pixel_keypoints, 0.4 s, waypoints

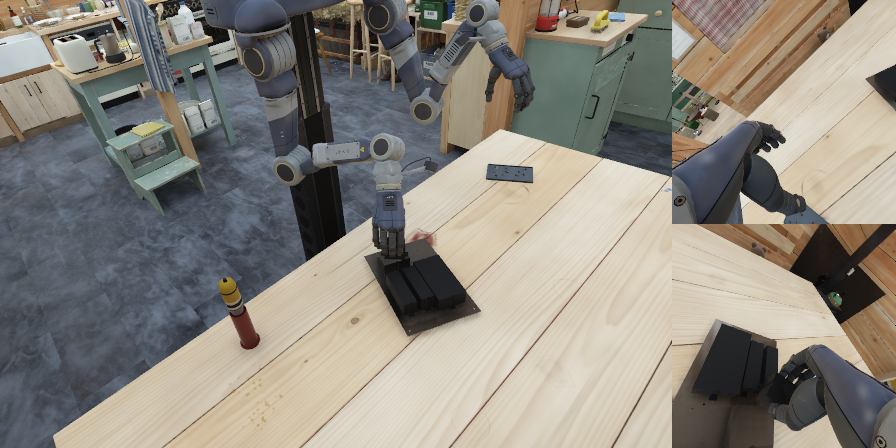R 150 52 1000, 11 78 62, -8 63 -77, 33, tips 15 20 124, 21 68 126, 4 68 126, -13 68 121, -27 63 109. L 457 -332 1097, 12 77 62, -55 -47 69, 82, tips 15 2 124, 21 -95 125, 4 -95 125, -13 -96 122, -28 -96 106. Base. Camera 1562, -12 -77 -62

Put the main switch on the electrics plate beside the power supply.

R565467515568517507564531522t501530491i499483495m500489496r500496499l500500500 L672250500649309503682326497i499499500m500500500r500500500l500500500 B500500500
